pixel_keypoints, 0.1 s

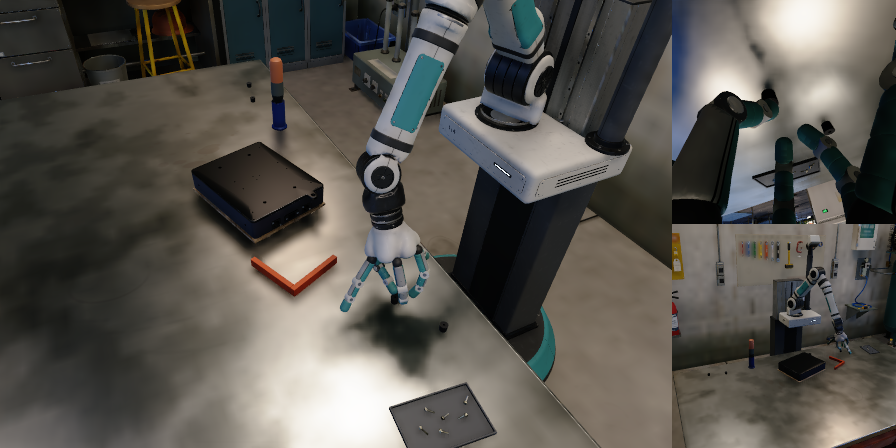R 128 132 973, 21 90 39, 60 20 -77, 28, tips 0 -22 147, 112 -36 129, 13 17 147, -13 18 147, -112 -36 130. Base. Camera 773, 2 -76 -65

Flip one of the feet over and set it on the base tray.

R553519501555594501572605501i500500500m500500500r500500500l500500500 B500500500
